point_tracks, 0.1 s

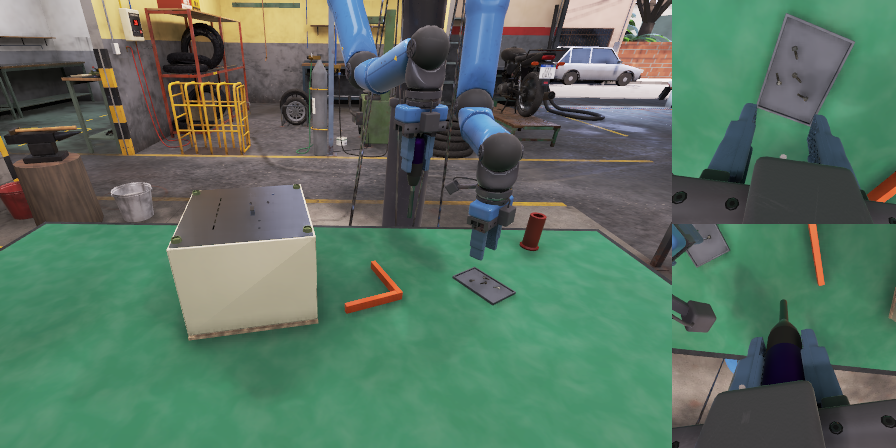R 171 -128 740, 0 89 46, -95 13 -27, 31. L 335 55 776, 6 87 48, -77 35 -54, 48. Base. Camera 492, 1 -89 -46
0: (420.8, 105.5, 0.685)
1: (424.8, 162.6, 0.747)
2: (403.6, 164.7, 0.733)
10: (491.1, 199.1, 0.718)
11: (474.6, 253.2, 0.758)
12: (490.6, 241.5, 0.794)
base: (0.000, 0.000, 0.000)

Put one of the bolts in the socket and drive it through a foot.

0: (416.3, 102.7, 0.686)
1: (418.3, 160.0, 0.748)
2: (401.1, 161.6, 0.737)
10: (487.9, 203.6, 0.719)
11: (479.6, 258.6, 0.754)
12: (481.8, 243.2, 0.803)
